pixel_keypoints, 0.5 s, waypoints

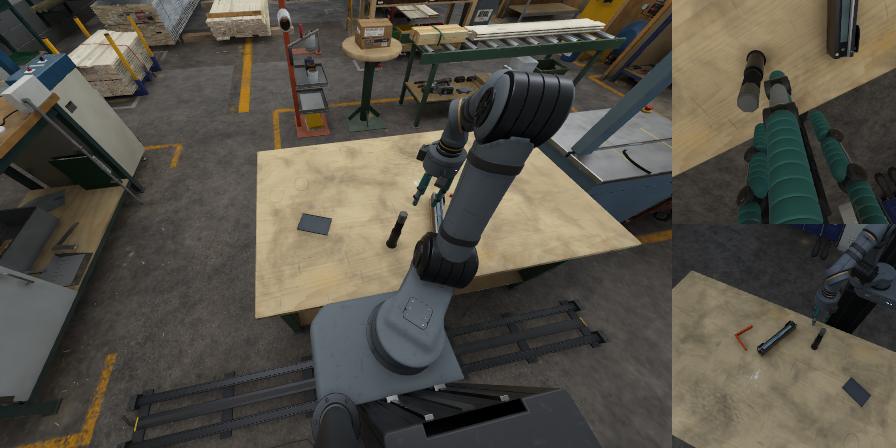R 303 -87 769, 0 57 82, 91 -34 24, 56. Base. Camera 885, 0 -56 -83

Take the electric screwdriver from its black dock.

R601421500578466500595456500 B500552499
